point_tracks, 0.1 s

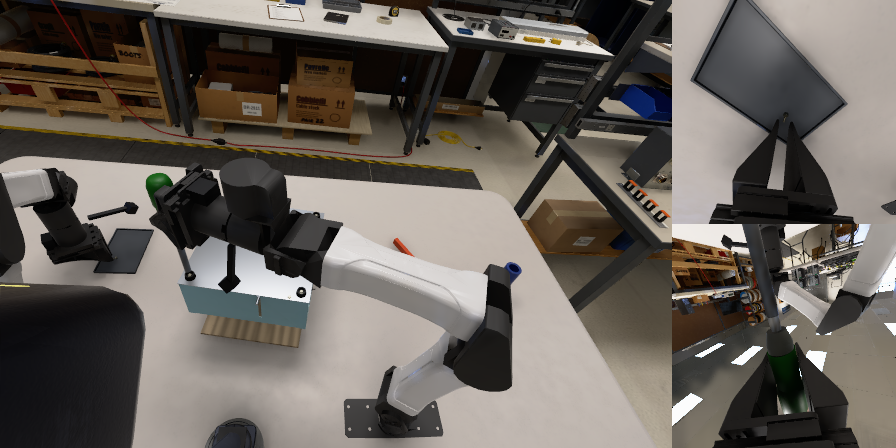R -265 -11 513, -92 -29 25, -39 63 -67, 29. L -571 80 835, -12 70 70, 55 64 -54, 14. Camera 1497, 12 -70 -71
0: (228.6, 239.4, 0.483)
1: (174.6, 206.0, 0.530)
2: (151.3, 225.7, 0.497)
10: (88.7, 221.2, 0.750)
11: (109.0, 259.6, 0.825)
12: (106.5, 250.3, 0.844)

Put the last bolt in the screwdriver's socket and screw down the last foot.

0: (227.2, 233.2, 0.473)
1: (170.0, 201.6, 0.517)
2: (150.9, 217.3, 0.490)
10: (89.5, 222.7, 0.754)
11: (109.8, 260.7, 0.829)
12: (107.1, 251.4, 0.847)
